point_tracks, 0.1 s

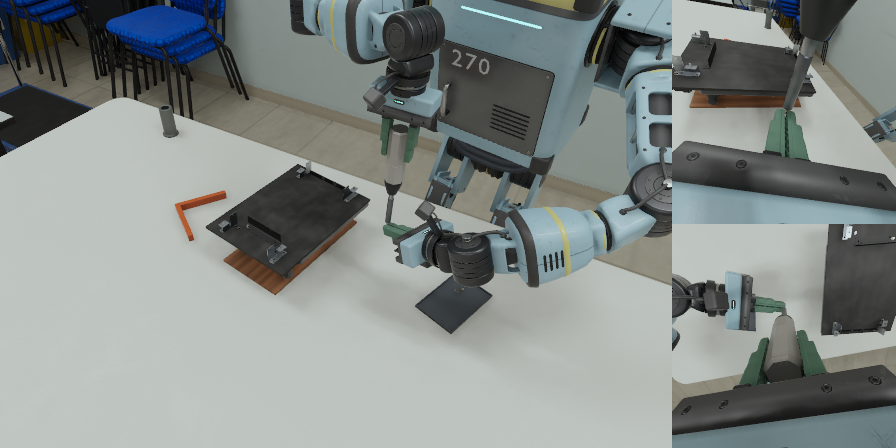R 109 -130 870, -3 74 67, -88 -34 34, 33. L 111 12 987, -56 -23 80, 81 -38 45, 2. Base. Camera 826, 3 -74 -67
0: (404.9, 87.2, 0.790)
1: (410.2, 154.2, 0.861)
2: (382.7, 145.4, 0.879)
10: (432.5, 244.5, 0.891)
11: (394.0, 226.7, 0.992)
12: (385.9, 230.8, 0.982)
base: (0.000, 0.000, 0.000)

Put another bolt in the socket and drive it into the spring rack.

0: (405.1, 86.4, 0.789)
1: (402.0, 150.8, 0.866)
2: (391.1, 147.4, 0.873)
10: (432.9, 243.8, 0.890)
11: (394.0, 226.2, 0.990)
12: (386.5, 230.0, 0.981)
